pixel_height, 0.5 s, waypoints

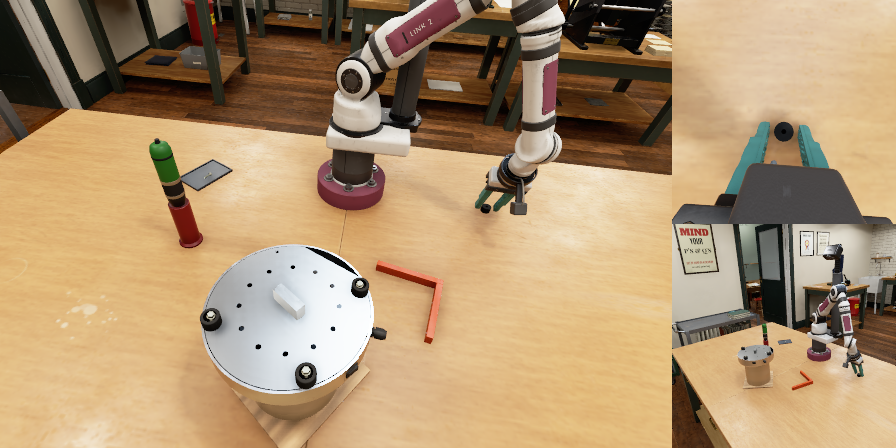R 394 530 642, 8 91 41, 98 0 -20, 32. Camera 552, 3 69 72, 100 -5 0

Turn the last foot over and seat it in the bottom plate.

R486206015500500500468
